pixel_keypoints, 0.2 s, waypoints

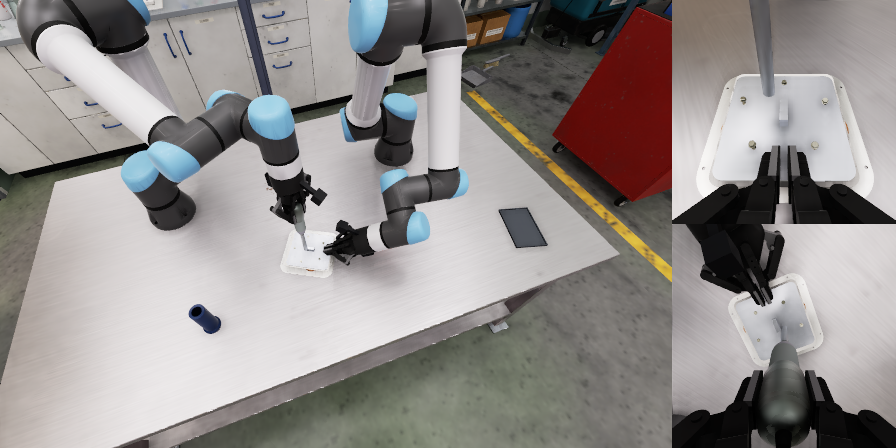R -100 -32 769, 6 59 81, -52 71 -48, 34. L -14 75 918, -79 24 56, 16 -80 57, 6. Camera 829, -4 -58 -81

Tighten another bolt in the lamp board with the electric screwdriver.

R463436486474479483464495491 L527524505495529508494544502
